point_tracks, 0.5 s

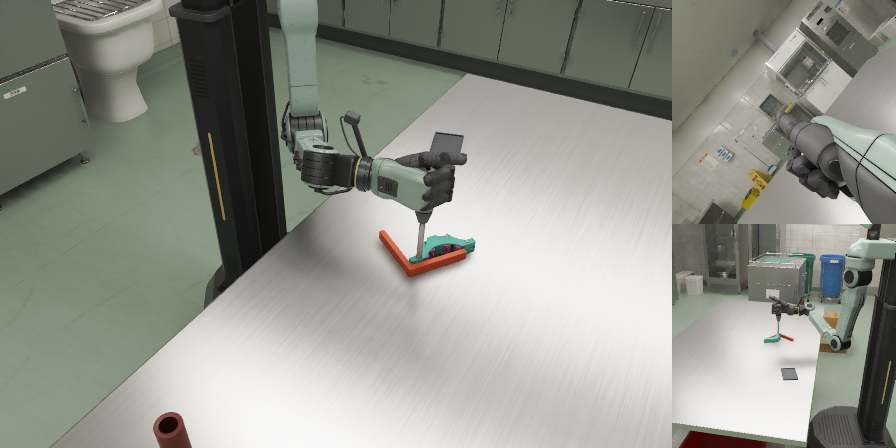R 229 -101 1020, 94 -21 27, 34 56 -75, 0, tips 78 115 95, 30 41 74, 7 38 73, -15 38 78. Base. Camera 1542, -1 -78 -63
0: (401.7, 179.3, 0.987)
1: (459.0, 164.2, 1.027)
2: (464.7, 169.6, 1.012)
3: (0.078, 0.115, 0.095)
4: (0.030, 0.041, 0.074)
5: (0.007, 0.038, 0.073)
6: (-0.015, 0.038, 0.078)
base: (0.000, 0.000, 0.000)

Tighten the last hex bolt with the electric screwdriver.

0: (401.0, 185.6, 0.993)
1: (458.1, 169.8, 1.032)
2: (463.8, 175.2, 1.017)
3: (0.080, 0.115, 0.095)
4: (0.029, 0.044, 0.072)
5: (0.006, 0.041, 0.069)
6: (-0.015, 0.041, 0.074)
